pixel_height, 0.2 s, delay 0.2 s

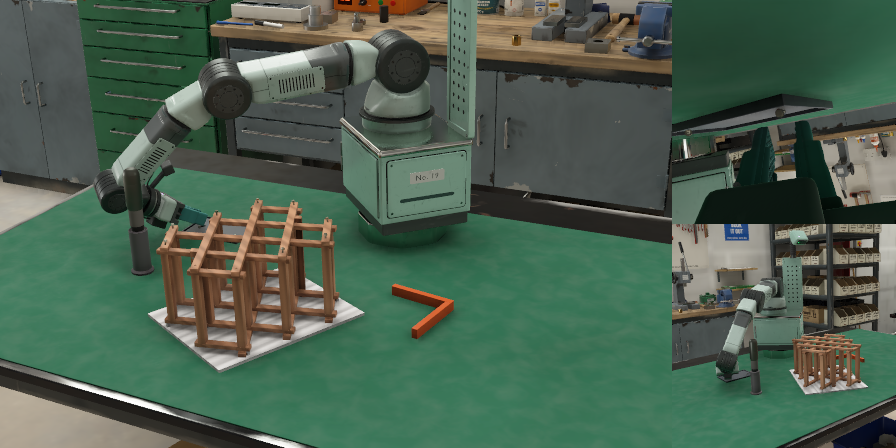R -344 863 2068, 68 51 52, -61 0 80, 19. Camera 896, -1 40 92, 100 3 0

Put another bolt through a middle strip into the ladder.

R197220023500497500493
